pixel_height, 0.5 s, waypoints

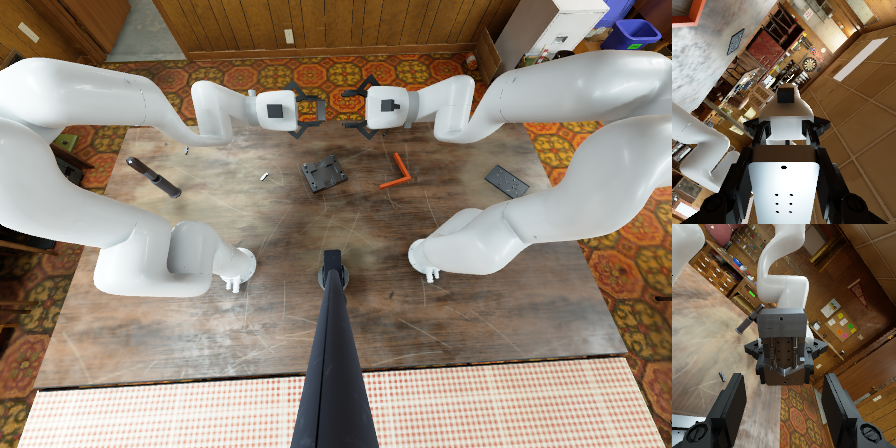R 36 453 508, -100 0 -5, -4 -71 71, 64. L -63 476 527, 100 3 5, -1 -73 68, 50. Camera 782, 0 93 36, 100 0 0

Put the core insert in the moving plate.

R348109329500500500500 L319111305497500496490
